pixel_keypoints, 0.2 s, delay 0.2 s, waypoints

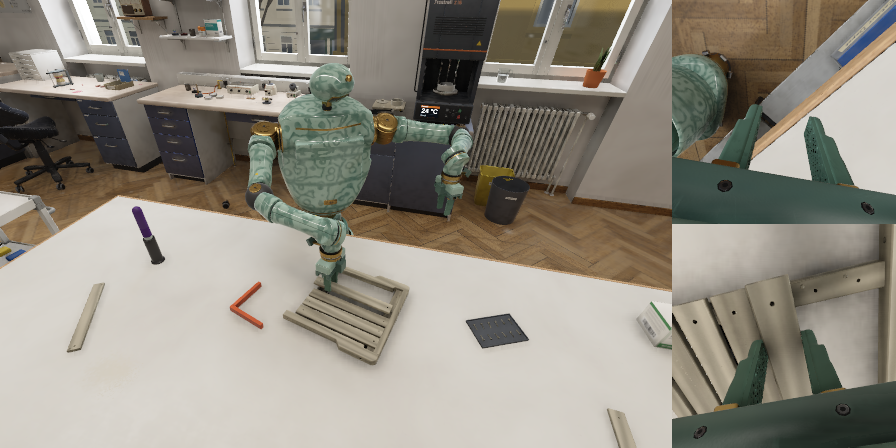R -16 194 1047, 0 81 58, 47 -51 72, 33. L 413 -59 1234, 0 81 58, 29 55 -78, 41. Base. Camera 823, 0 -81 -58

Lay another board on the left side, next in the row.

R495547501491595505498582498 L612434499610482500601470500
